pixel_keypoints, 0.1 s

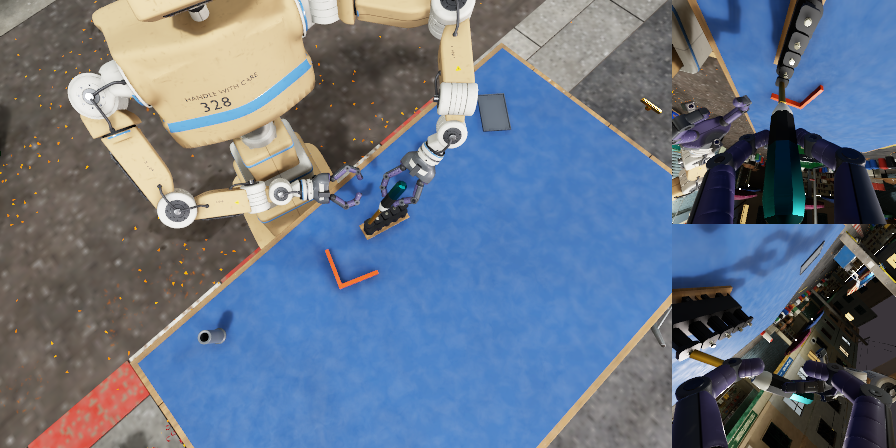R 77 -110 1023, 98 -8 16, 2 -85 -53, 40, tips 0 -29 130, 0 28 131. L 151 -71 960, -49 62 61, 74 67 -9, 23, tips 0 19 145, 0 -21 146. Base. Camera 1136, -5 -28 -96

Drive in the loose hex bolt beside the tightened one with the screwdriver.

R485446500525454498526430502i500500500 L585410499560463499552453498t500475488i500537481 B500500500
